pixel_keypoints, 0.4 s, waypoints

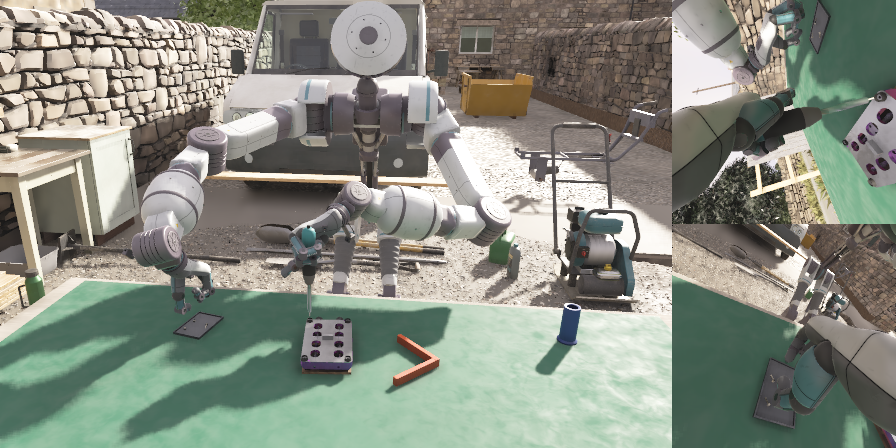R -368 217 1337, 1 93 35, 45 -32 83, 16, tips 24 33 133, 26 84 135, 9 54 93. L -58 106 1186, 7 68 -73, 100 0 9, 0, tips 83 -119 98, 31 -40 92, 7 -40 74. Base. Camera 689, 0 -95 -33

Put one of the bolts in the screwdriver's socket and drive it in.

R354560500t500500500i499500500m500500500 L472516501478570502470571502t500501500i500499493m500495497 B500500500
